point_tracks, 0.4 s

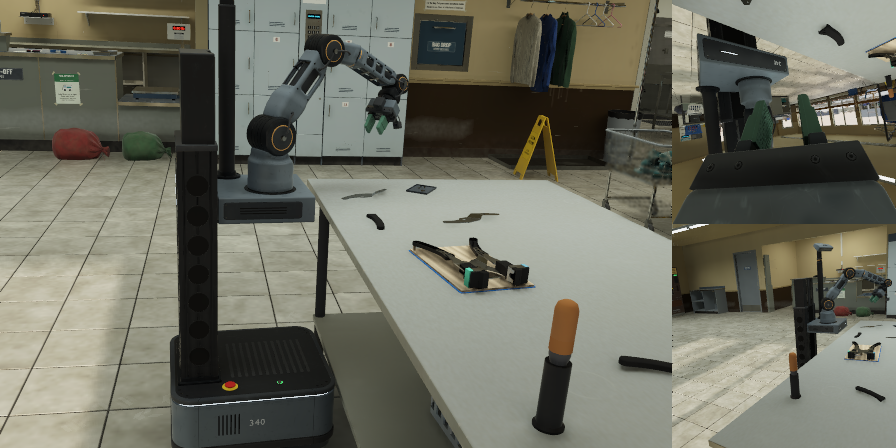R 126 -319 2204, -40 83 -38, 85 18 -50, 34. Base. Camera 567, 5 -96 -29
0: (386.7, 99.1, 2.249)
1: (366.0, 125.8, 2.217)
2: (380.4, 127.6, 2.190)
base: (0.000, 0.000, 0.000)

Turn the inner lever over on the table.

0: (390.3, 122.4, 2.297)
1: (369.7, 148.8, 2.266)
2: (383.6, 150.9, 2.238)
